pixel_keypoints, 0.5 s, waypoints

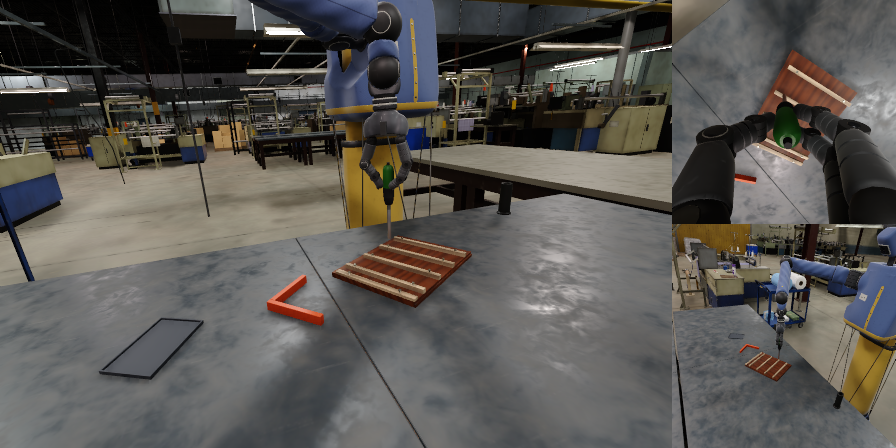R 136 -114 841, 9 94 33, 96 1 -28, 16, tips 0 -20 176, 15 21 178, -15 15 177. Base. Camera 374, -6 -95 -31

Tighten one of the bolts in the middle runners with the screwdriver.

R547373499545442496553442501t500523490i500476490m500484493 B500500500
